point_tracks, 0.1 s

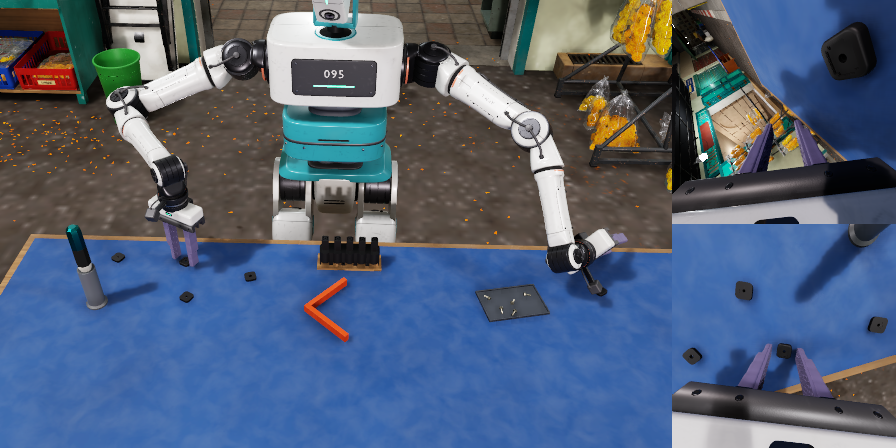R -377 81 1563, -1 77 63, -87 -31 37, 44. L 702 50 1582, 73 -11 67, -51 57 64, 40. Base. Camera 1082, 1 -77 -64
0: (176.6, 218.1, 1.487)
1: (194.1, 259.8, 1.551)
2: (174.0, 251.2, 1.575)
10: (591.1, 249.2, 1.501)
11: (603.3, 249.3, 1.601)
12: (622.1, 236.2, 1.563)
base: (0.000, 0.000, 0.000)

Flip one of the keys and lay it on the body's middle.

0: (176.9, 218.8, 1.490)
1: (193.0, 259.9, 1.555)
2: (175.5, 252.3, 1.576)
10: (591.0, 249.3, 1.501)
11: (603.3, 249.4, 1.601)
12: (622.1, 236.3, 1.563)
